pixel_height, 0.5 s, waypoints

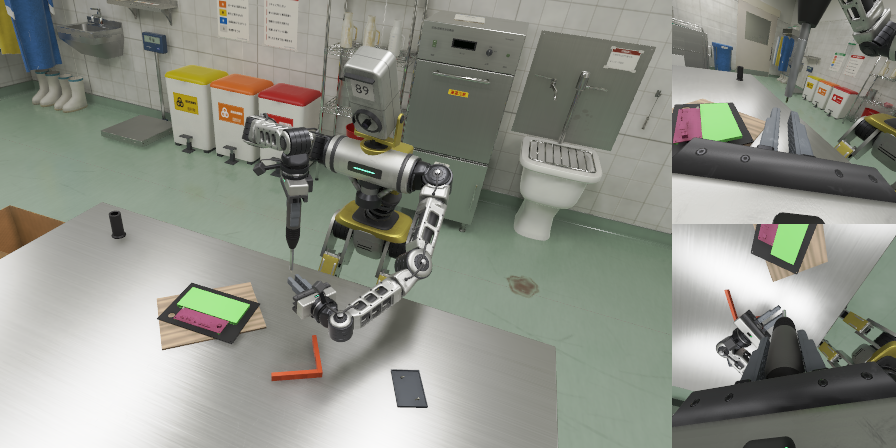R -58 628 1011, 0 100 0, -28 0 96, 38. L -43 827 997, -61 0 79, 79 0 61, 13. Base. Camera 986, 5 53 84, 100 -9 0

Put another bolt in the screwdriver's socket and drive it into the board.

R290211368500500500490 L303287156505499481500 B500500500
